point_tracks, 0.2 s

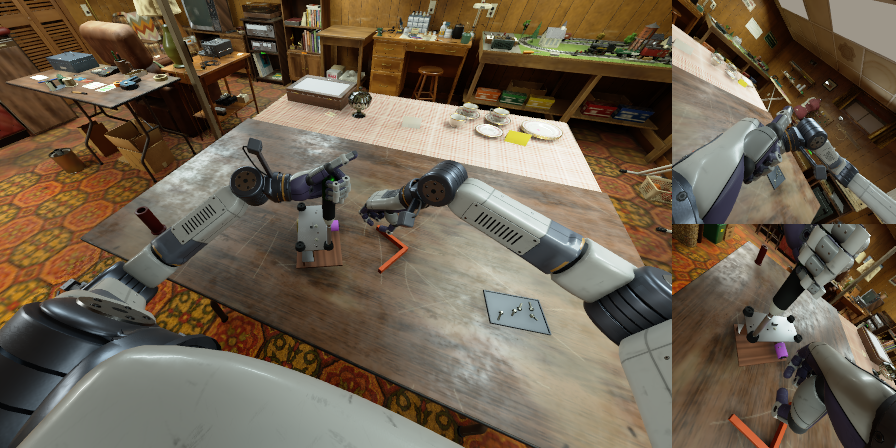R 108 11 621, 0 65 76, -80 -46 39, 7, tips 17 31 106, 18 63 108, 6 44 74, -10 40 66, -21 39 59. L 37 -59 470, 79 49 -36, -61 62 -50, 0, tips 65 -95 79, 22 -35 63, 5 -32 65, -11 -31 64, -28 -42 73. Base. Head 22 49. Camera 650, 0 -65 -76
0: (382.5, 193.5, 0.530)
1: (379.9, 229.5, 0.616)
2: (371.1, 224.8, 0.626)
3: (0.017, 0.031, 0.106)
4: (0.018, 0.063, 0.108)
5: (0.006, 0.044, 0.074)
6: (-0.010, 0.040, 0.066)
7: (-0.021, 0.039, 0.059)
10: (308.6, 169.9, 0.514)
11: (350.5, 196.7, 0.466)
12: (356.1, 191.1, 0.475)
13: (0.065, -0.095, 0.079)
14: (0.022, -0.035, 0.063)
15: (0.005, -0.032, 0.065)
16: (-0.011, -0.031, 0.064)
17: (-0.028, -0.042, 0.073)
base: (0.000, 0.000, 0.000)
head: (0.384, 0.862)

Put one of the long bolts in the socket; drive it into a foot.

3: (0.018, 0.031, 0.106)
4: (0.018, 0.064, 0.108)
5: (0.006, 0.043, 0.074)
6: (-0.010, 0.041, 0.066)
7: (-0.021, 0.040, 0.059)
10: (307.7, 169.3, 0.515)
11: (349.5, 196.0, 0.467)
12: (355.1, 190.5, 0.477)
13: (0.064, -0.096, 0.080)
14: (0.022, -0.039, 0.059)
15: (0.005, -0.036, 0.058)
16: (-0.012, -0.034, 0.060)
17: (-0.028, -0.041, 0.072)
head: (0.382, 0.862)
